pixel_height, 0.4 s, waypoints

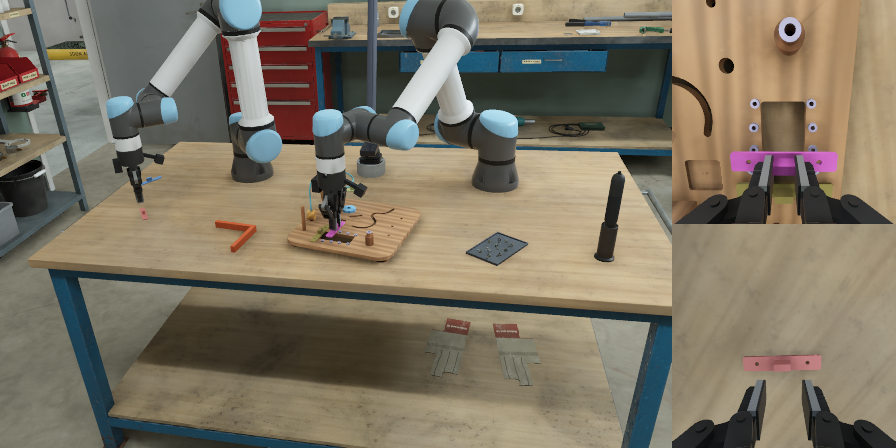R -650 722 1678, 0 100 0, 37 0 -93, 30. L -39 720 1431, 1 100 1, -42 1 -91, 17. Camera 796, -2 46 89, 100 5 0

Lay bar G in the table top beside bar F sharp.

R140200045500498500500 L334224061500500500494
